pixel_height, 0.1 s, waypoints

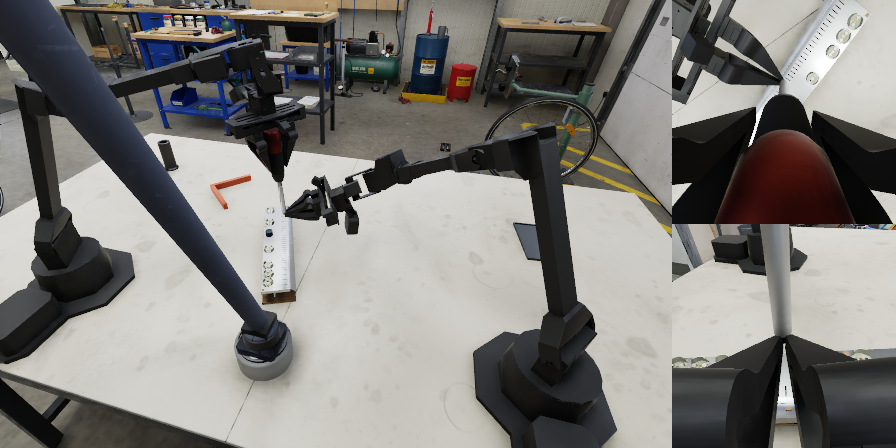R -102 449 628, -92 36 -12, -14 -1 99, 1. L -119 321 626, 7 100 -1, -78 4 -62, 35. Camera 571, 0 60 80, 100 -1 0

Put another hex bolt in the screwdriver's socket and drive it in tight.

R289213122500500499507 L275163250500498500489
